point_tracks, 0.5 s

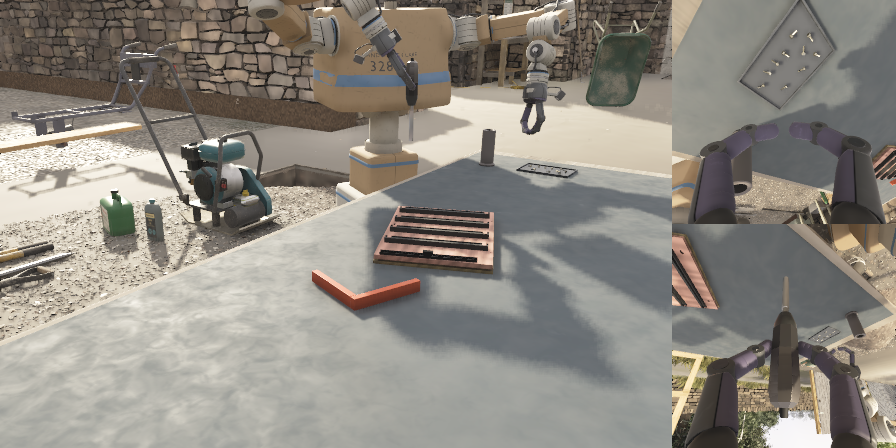R 188 -352 1526, 57 79 21, 14 -35 93, 22, tips 0 -19 145, 0 20 146. L 566 -260 1771, -11 99 7, 14 9 -99, 10, tips 0 14 130, 0 -13 130. Base. Camera 1196, 0 -95 -33
0: (383.4, 41.8, 1.500)
1: (409.8, 83.8, 1.506)
2: (410.1, 81.6, 1.545)
3: (0.000, -0.019, 0.145)
4: (0.000, 0.020, 0.146)
10: (534.7, 92.5, 1.762)
11: (531.6, 133.6, 1.756)
12: (526.9, 134.2, 1.785)
13: (0.000, 0.014, 0.130)
14: (0.000, -0.013, 0.130)
base: (0.000, 0.000, 0.000)

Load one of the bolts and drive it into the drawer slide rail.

0: (383.1, 41.6, 1.499)
1: (409.5, 83.3, 1.512)
2: (409.8, 81.8, 1.538)
3: (0.000, 0.013, 0.129)
4: (0.000, -0.025, 0.115)
10: (526.3, 107.3, 1.780)
11: (527.3, 148.8, 1.790)
12: (531.0, 147.6, 1.813)
13: (0.000, 0.013, 0.129)
14: (0.000, -0.013, 0.131)
